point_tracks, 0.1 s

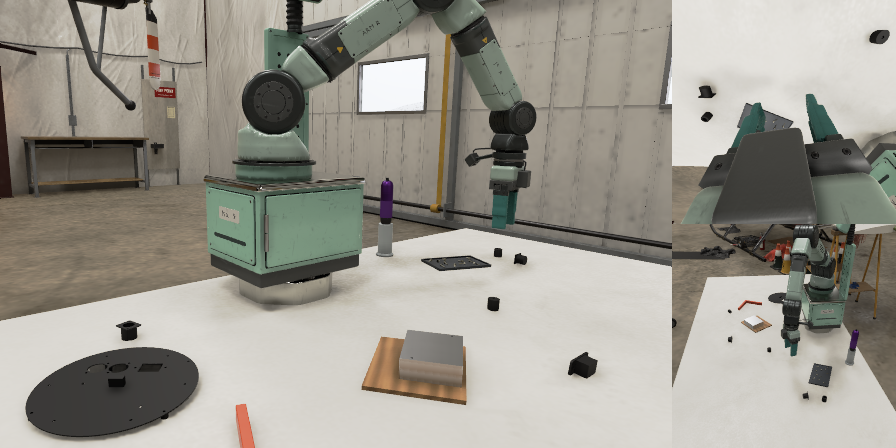R 374 -7 1086, -2 98 18, -56 14 -82, 60. Camera 1091, 2 -98 -19
0: (507.2, 165.9, 1.064)
1: (507.4, 217.6, 1.118)
2: (497.4, 222.5, 1.053)

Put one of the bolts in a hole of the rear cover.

0: (496.3, 171.2, 1.114)
1: (497.0, 220.3, 1.169)
2: (487.5, 225.3, 1.103)
